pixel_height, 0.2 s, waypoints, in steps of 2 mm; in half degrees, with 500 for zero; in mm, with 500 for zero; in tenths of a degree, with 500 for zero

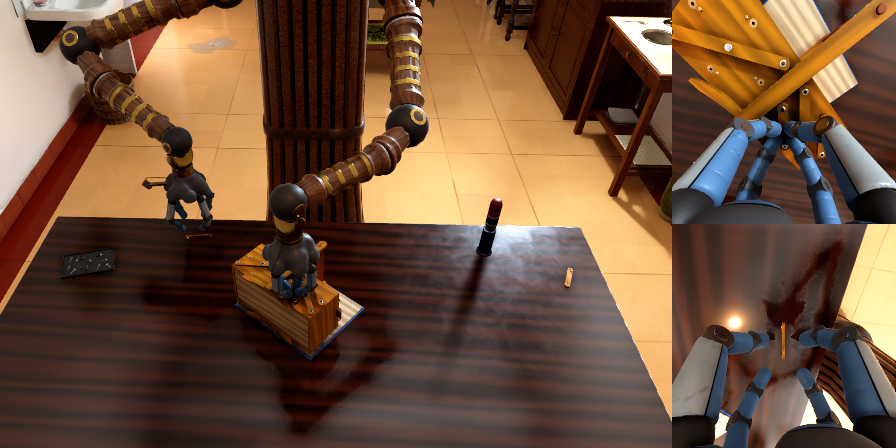R -418 1142 1309, 0 100 0, 62 0 79, 66, tips 0 -42 179, 42 0 179, 0 43 179, -42 0 179. L -88 1045 942, 0 100 3, 55 -3 83, 9, tips 0 14 177, 15 -3 177, 2 -15 177, -15 3 177. Base. Camera 1982, 1 66 75, 100 -2 0

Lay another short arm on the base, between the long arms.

R192219420t500500500i500500500m500500500r500500500 L292288468500500500507t500506501i504503500m498495500r496497501 B500500500
